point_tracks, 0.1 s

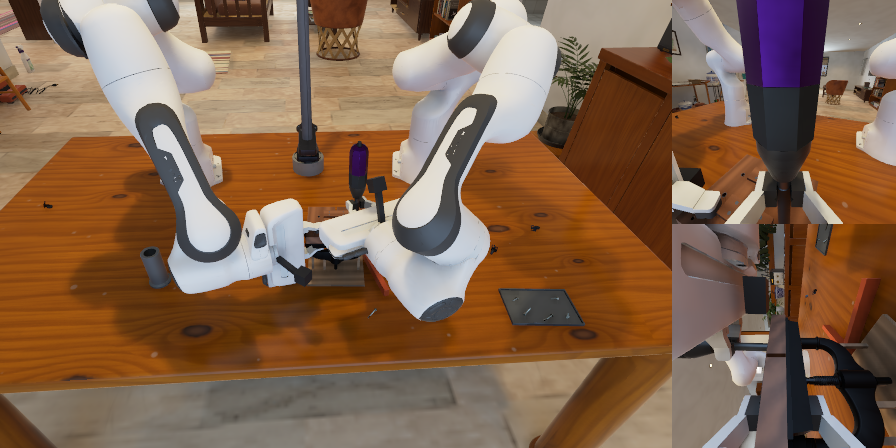R -39 27 820, 91 -25 33, -1 78 63, 34. L 42 -39 786, -42 -60 68, 91 -28 32, 10. Camera 669, 1 -78 -63
0: (260.1, 251.6, 0.780)
1: (316.1, 226.0, 0.803)
2: (316.5, 245.6, 0.836)
10: (386.9, 241.9, 0.705)
11: (363.0, 201.6, 0.791)
12: (349.4, 205.6, 0.781)

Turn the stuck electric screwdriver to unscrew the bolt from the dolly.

0: (261.0, 251.2, 0.781)
1: (317.0, 231.8, 0.815)
2: (317.1, 239.1, 0.827)
10: (394.9, 239.2, 0.708)
11: (361.3, 202.0, 0.789)
12: (353.0, 205.1, 0.780)
